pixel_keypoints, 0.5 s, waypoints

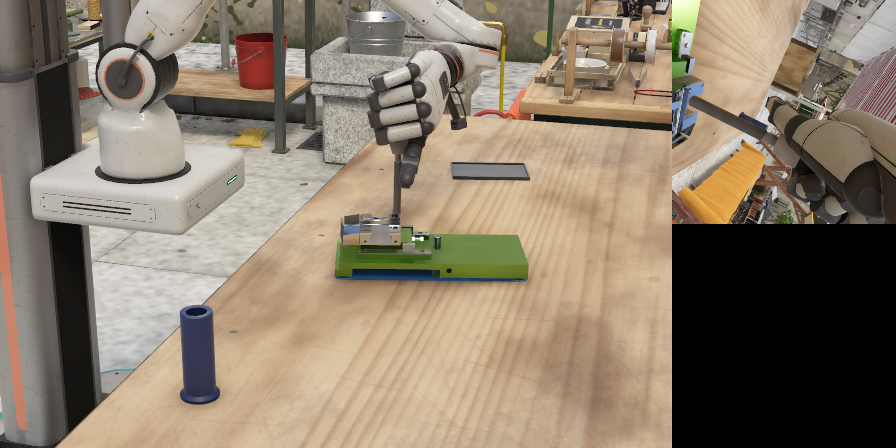R 17 -135 1665, -94 33 -12, 24 36 -90, 0, tips 93 135 113, 31 51 94, 8 50 80, -16 49 76, -40 57 88. Base. Camera 1415, 0 -94 -34

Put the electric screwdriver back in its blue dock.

R585313485508350485511356484t497501500i500501497m500502499r499502498l500501499
